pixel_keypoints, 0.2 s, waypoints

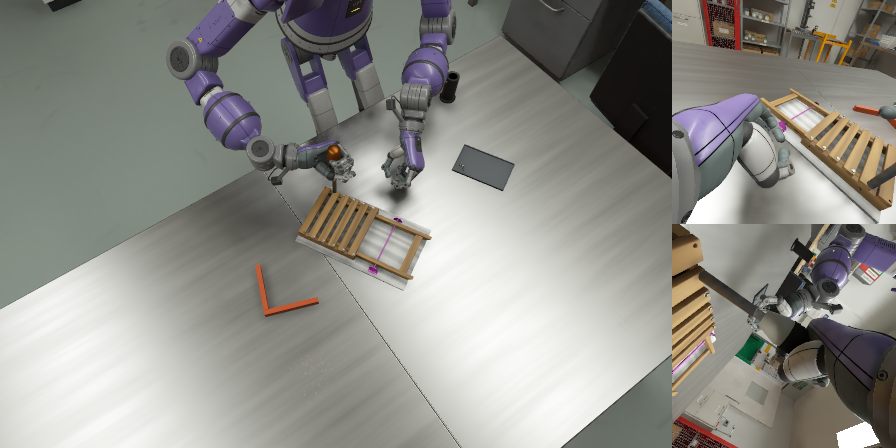R 40 -109 1100, 74 60 -29, 67 -65 37, 0, tips 36 65 102, 20 37 70, 6 35 70, -9 32 64. L 137 -110 1220, -57 67 47, -55 -74 39, 3, tips 17 -34 106, 18 -60 108, 6 -43 74, -10 -40 66. Base. Camera 1100, -3 -45 -89

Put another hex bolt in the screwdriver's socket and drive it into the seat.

R479389504513435502519427502t498505497i501509485m500510487r500512489 L581385500t500499500i500500500m500500500r500500500
